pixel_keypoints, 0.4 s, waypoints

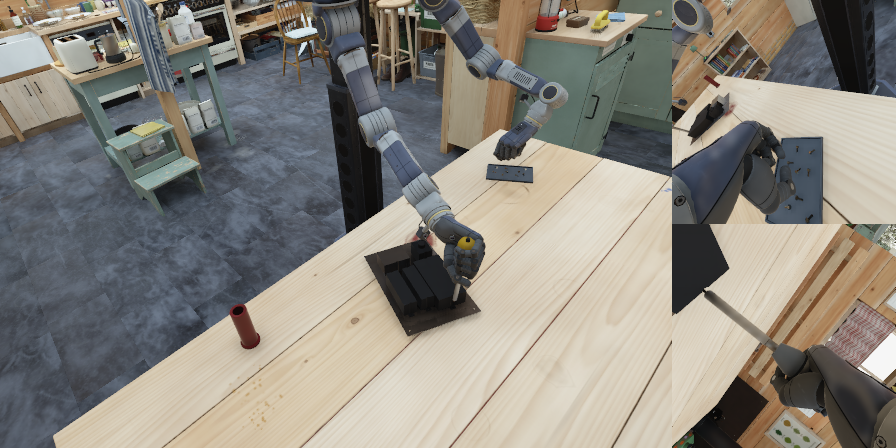R 246 116 798, -29 75 -59, 96 23 -17, 0, tips 36 65 102, 20 37 72, 5 34 71, -9 29 66, -21 29 66. L 584 -216 1368, 13 77 62, 96 -25 12, 3, tips 18 -34 106, 18 -61 108, 6 -43 74, -10 -40 66, -21 -39 60. Base. Camera 1562, -12 -77 -62

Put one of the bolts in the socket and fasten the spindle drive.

R626524518615590520625594520t498504497i500505479m499510487r497514491l498509479 L675355500674402501665405500t500500500i500500500m500500500l500500500 B500500500
